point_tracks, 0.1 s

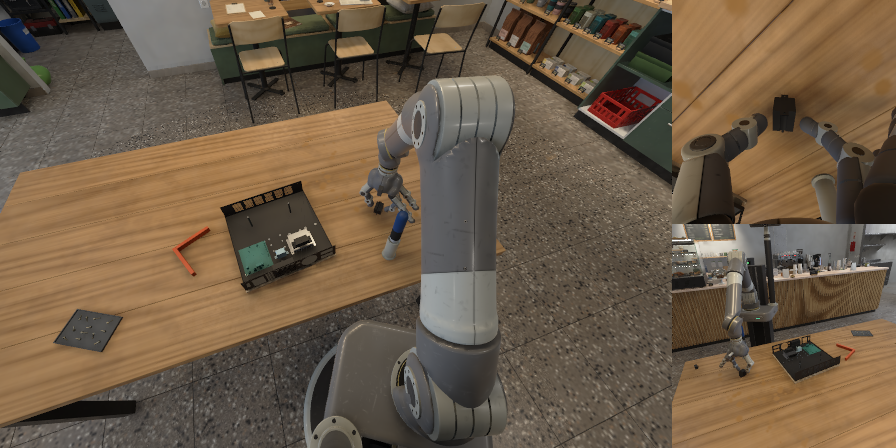R 160 -70 948, 0 56 83, 92 33 -21, 40, tips 0 -33 176, 30 125 157, 0 31 178, -30 125 157. Base. Head 12 56. Camera 792, 0 -56 -83
0: (383.6, 181.3, 0.848)
1: (370.6, 201.3, 0.955)
2: (386.4, 206.4, 0.942)
3: (0.000, -0.033, 0.176)
4: (0.030, 0.125, 0.157)
5: (0.000, 0.031, 0.178)
6: (-0.030, 0.125, 0.157)
base: (0.000, 0.000, 0.000)
head: (0.209, 0.977)

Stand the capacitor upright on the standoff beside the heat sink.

0: (383.2, 183.5, 0.857)
1: (370.3, 203.0, 0.963)
2: (385.9, 208.1, 0.950)
4: (0.030, 0.124, 0.157)
5: (0.000, 0.030, 0.178)
6: (-0.030, 0.124, 0.156)
